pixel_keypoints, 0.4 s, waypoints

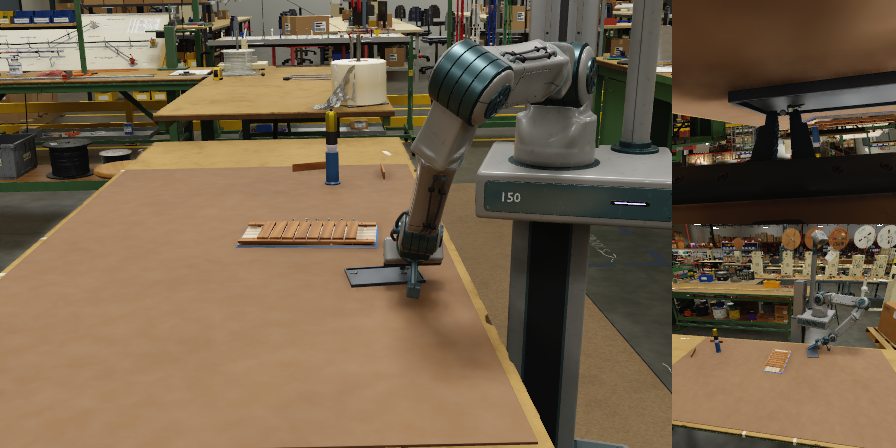R 147 81 1582, 0 29 96, -100 2 -1, 11. Base. Camera 547, -2 -96 -28

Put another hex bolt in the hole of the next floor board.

R576536500575558500566559500 B500500500
